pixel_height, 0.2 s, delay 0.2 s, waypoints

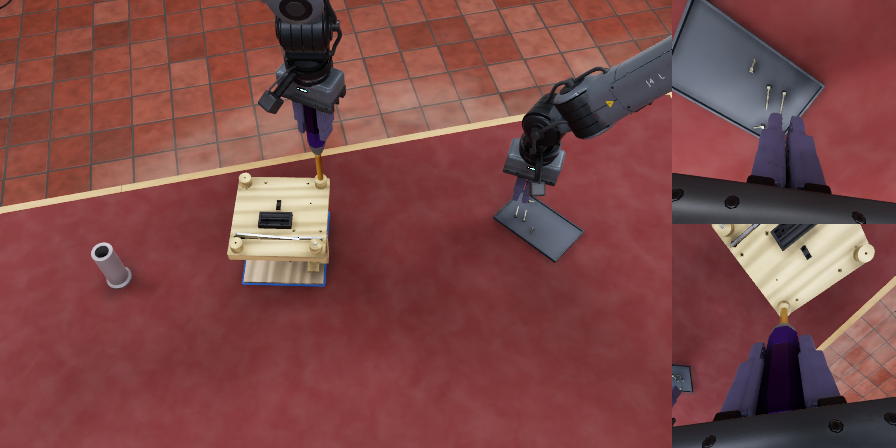R -63 793 708, 0 100 1, -89 0 46, 29. L 323 1017 724, -1 100 0, -93 -1 37, 7. Base. Camera 1078, -3 84 55, 100 4 0

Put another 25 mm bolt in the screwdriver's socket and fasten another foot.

R314126284499500500490 L521193058500500500501
